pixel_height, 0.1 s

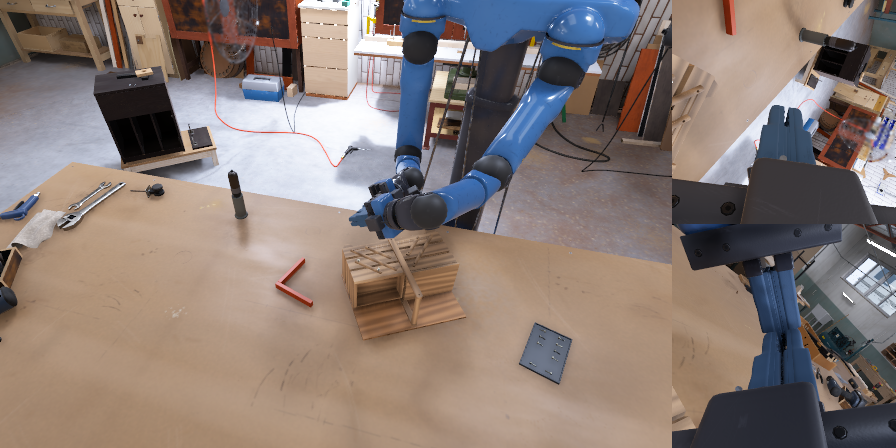R 65 658 774, -64 -8 -77, -38 -83 41, 6. L 44 659 756, -63 56 53, -39 -83 41, 2. Base. Camera 948, -1 67 75, 100 1 0

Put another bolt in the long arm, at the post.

R364214289500500500494 L356218289500500500508
